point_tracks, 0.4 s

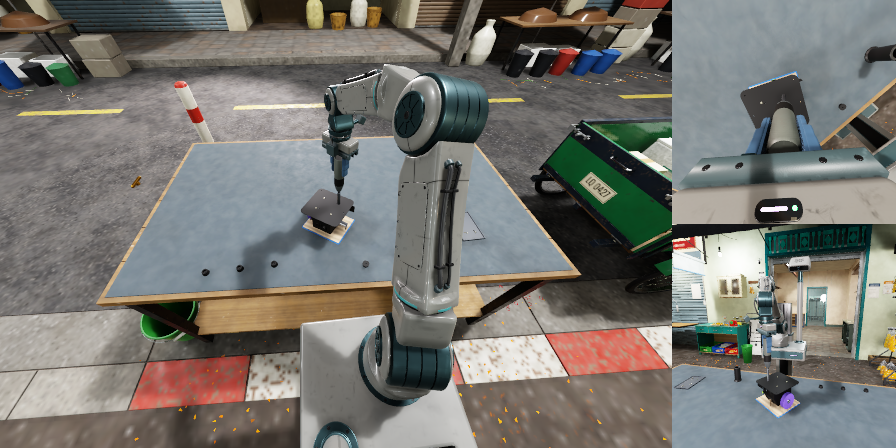R 12 -185 760, 0 63 78, 74 52 -42, 36. Base. Camera 757, 0 -62 -78
0: (339.1, 135.7, 0.667)
1: (332.5, 165.2, 0.772)
2: (344.8, 172.2, 0.749)
base: (0.000, 0.000, 0.000)

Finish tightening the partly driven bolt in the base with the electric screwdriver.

0: (339.1, 137.2, 0.671)
1: (333.6, 167.1, 0.774)
2: (343.6, 172.7, 0.755)
